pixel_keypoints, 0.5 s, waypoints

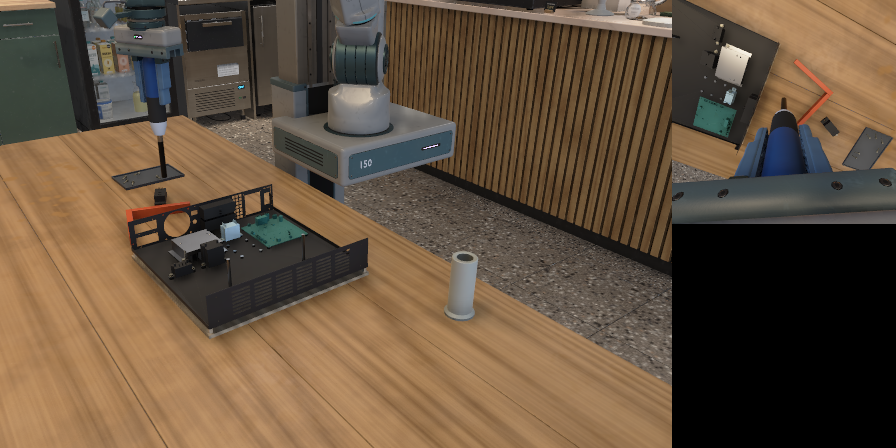R -327 -231 1094, -1 90 43, -91 -18 37, 32. Base. Camera 1304, 0 -90 -43

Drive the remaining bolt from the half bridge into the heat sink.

R307198571316296570313293566 B500500500
